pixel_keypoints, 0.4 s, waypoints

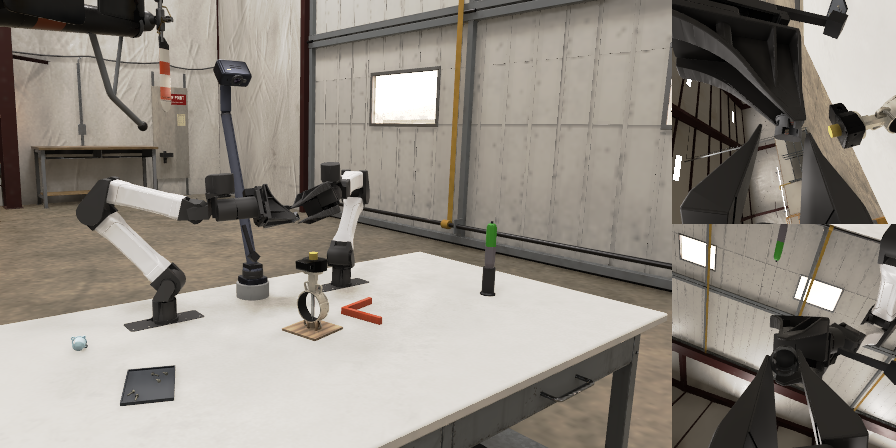R -124 -13 1488, 90 -11 41, -36 31 88, 26. L -105 -27 1503, -30 27 -92, 41 90 13, 42. Camera 511, 2 -99 -17

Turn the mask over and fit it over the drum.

R411497500455487503451493497 L476469500464493499458477501
